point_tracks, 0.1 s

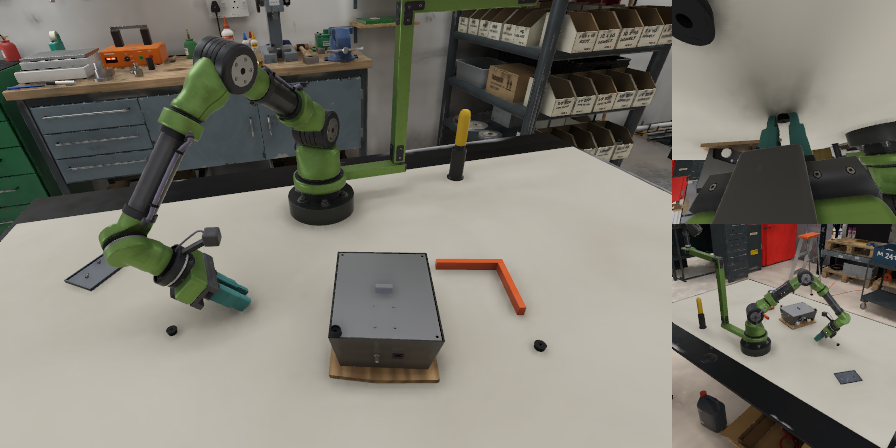R -178 137 684, 62 49 61, -37 -50 78, 18. Camera 505, -4 -83 -56
0: (182.4, 270.2, 0.610)
1: (240.8, 303.6, 0.669)
2: (237.4, 290.3, 0.698)

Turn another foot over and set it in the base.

0: (185.6, 266.1, 0.609)
1: (240.9, 302.5, 0.669)
2: (237.6, 289.7, 0.697)
